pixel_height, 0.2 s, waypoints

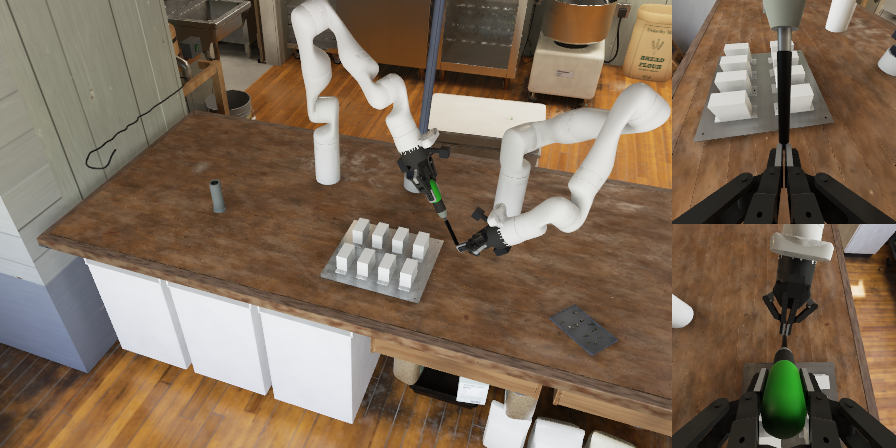R 244 921 1294, 43 87 -25, -39 -7 -92, 34. L 344 1077 1233, -64 66 39, 52 0 86, 2. Camera 1190, -2 62 78, 100 3 0

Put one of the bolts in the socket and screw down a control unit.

R431190270499500500490 L465245113500500500505
